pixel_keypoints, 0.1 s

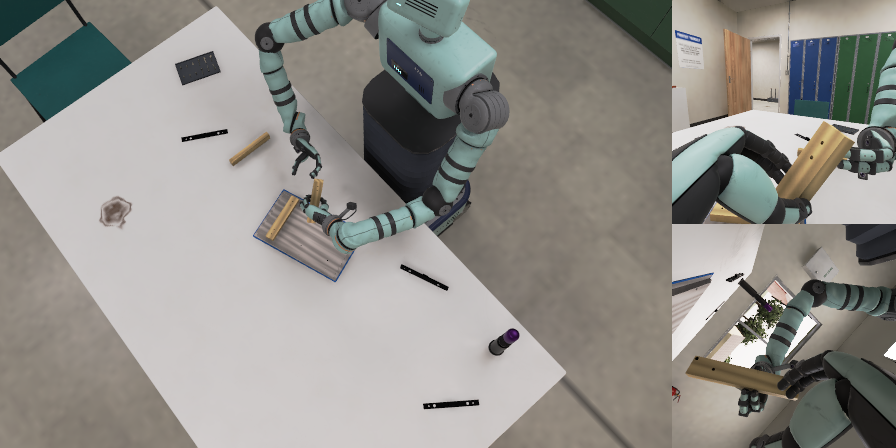R -100 -158 1923, -31 87 -38, 90 15 -41, 52, tips 12 7 104, 18 71 105, 4 71 105. L -64 -75 1885, -3 -52 86, 98 13 12, 24, tips 13 -19 104, 18 -56 105, 4 -56 105. Base. Camera 1909, -5 -34 -94

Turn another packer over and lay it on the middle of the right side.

R479369489453414505471421496t500500500i500500500m500500500 L473489506480473511471469513t500494499i500504499m500503499 B500500500
